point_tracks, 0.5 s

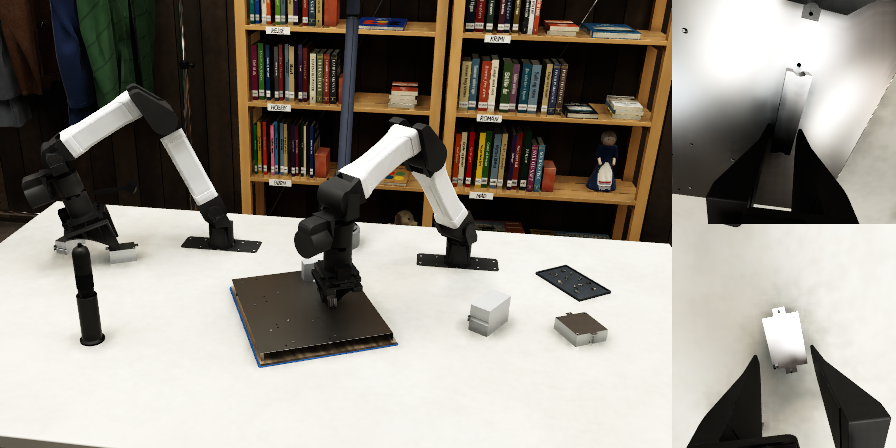R -536 34 1747, 24 85 46, 31 38 -87, 56. L -13 153 1530, -3 92 40, 96 -9 28, 29. Camera 791, 2 -92 -40
0: (94.3, 194.0, 1.691)
1: (113.3, 230.9, 1.780)
2: (114.7, 243.5, 1.714)
10: (330.3, 244.1, 1.482)
11: (340.0, 293.8, 1.537)
12: (317.7, 296.6, 1.523)

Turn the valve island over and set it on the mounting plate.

0: (96.8, 198.1, 1.695)
1: (115.8, 234.6, 1.784)
2: (117.3, 247.4, 1.718)
10: (330.4, 244.0, 1.482)
11: (340.0, 293.8, 1.537)
12: (317.7, 296.6, 1.523)
